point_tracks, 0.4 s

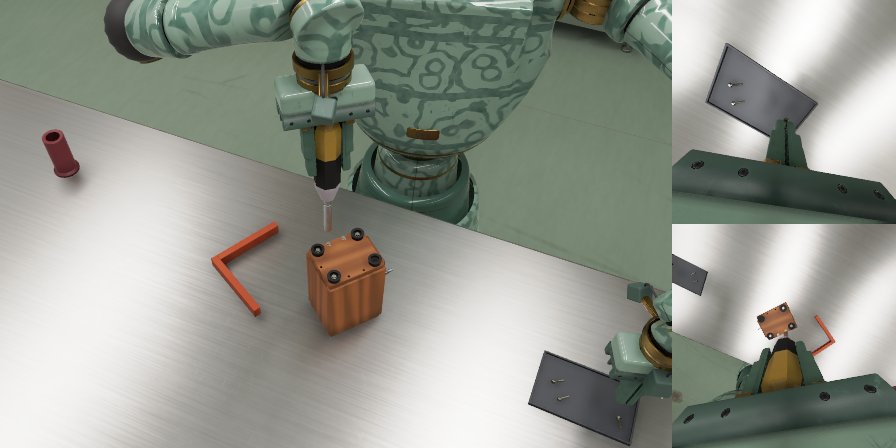R -10 -80 848, 3 73 69, -97 19 -16, 33. L 414 242 945, -7 66 75, 99 12 -2, 2. Base. Camera 933, 0 -63 -78
0: (323.2, 78.2, 0.766)
1: (347.1, 157.1, 0.852)
2: (306.4, 164.3, 0.844)
10: (662.4, 349.4, 0.855)
11: (633.6, 394.3, 0.945)
12: (618.2, 392.4, 0.945)
base: (0.000, 0.000, 0.000)

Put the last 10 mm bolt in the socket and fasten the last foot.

0: (323.0, 77.1, 0.765)
1: (334.5, 158.4, 0.849)
2: (319.3, 161.1, 0.846)
10: (663.7, 330.7, 0.827)
11: (623.7, 387.8, 0.905)
12: (608.4, 378.2, 0.912)
